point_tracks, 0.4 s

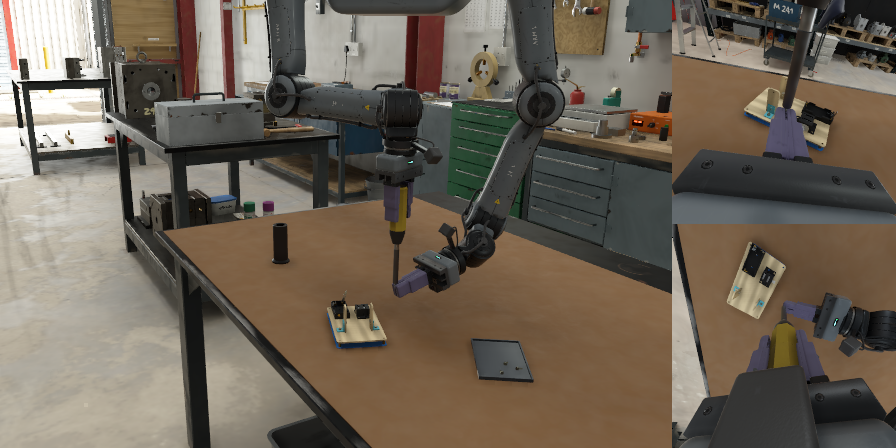R 124 -22 1264, -1 95 30, 65 -22 73, 32. L 134 136 1319, -84 39 -37, -48 -25 84, 1. Base. Camera 594, 1 -96 -29
0: (399.1, 153.1, 1.228)
1: (389.3, 214.9, 1.245)
2: (404.1, 209.4, 1.283)
10: (443.7, 264.1, 1.364)
11: (396.2, 286.0, 1.328)
12: (401.9, 289.4, 1.311)
base: (0.000, 0.000, 0.000)

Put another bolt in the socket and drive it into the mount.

0: (399.6, 154.1, 1.227)
1: (394.7, 214.3, 1.255)
2: (399.6, 212.1, 1.271)
10: (443.7, 264.2, 1.364)
11: (396.3, 286.2, 1.328)
12: (401.8, 289.4, 1.311)
